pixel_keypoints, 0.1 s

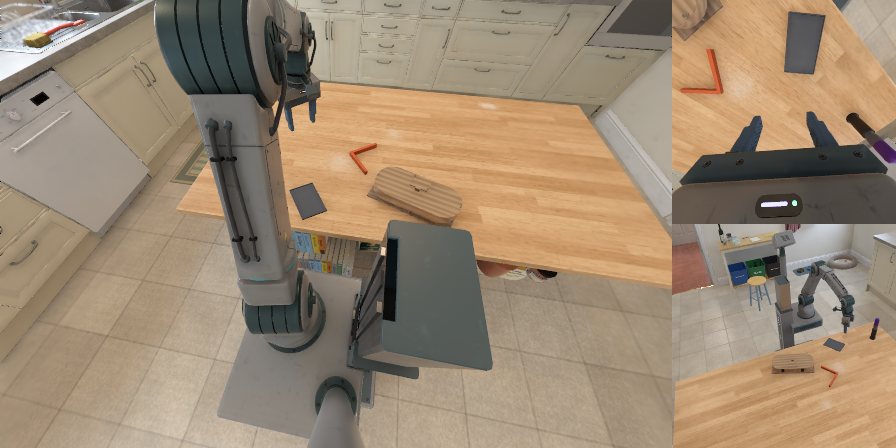R -104 -312 685, -5 46 89, -83 48 -29, 64. Base. Head -80 58. Camera 668, 0 -53 -85

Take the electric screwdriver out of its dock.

R439284513459337510434351511 B500500500 E501500
